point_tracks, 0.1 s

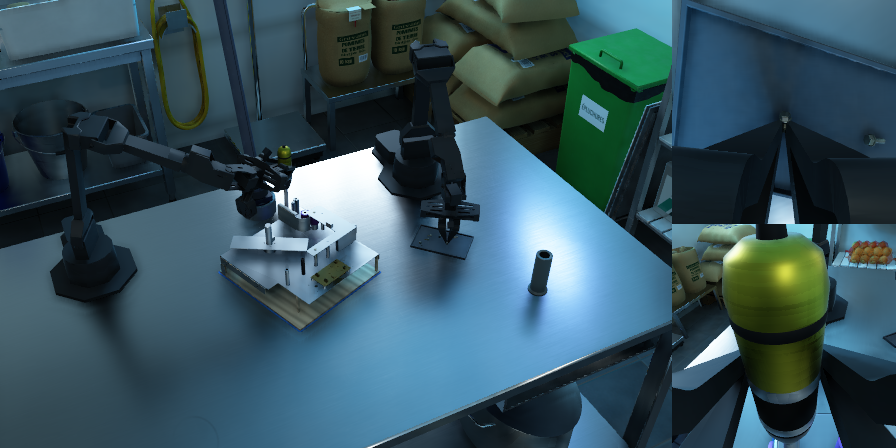R -123 -142 1907, 63 -18 76, 75 41 -52, 34. L 293 38 2010, 2 78 63, -99 -8 12, 2. Camera 1308, -1 -78 -63
0: (251.7, 172.2, 1.816)
1: (278.0, 162.2, 1.922)
2: (293.4, 170.1, 1.893)
10: (449.9, 201.3, 1.935)
11: (442.1, 237.1, 2.012)
12: (450.4, 237.8, 2.009)

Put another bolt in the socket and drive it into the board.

0: (251.8, 172.4, 1.816)
1: (278.8, 162.7, 1.920)
2: (292.9, 170.0, 1.895)
10: (450.1, 198.6, 1.929)
11: (442.5, 234.7, 2.005)
12: (450.2, 235.3, 2.003)
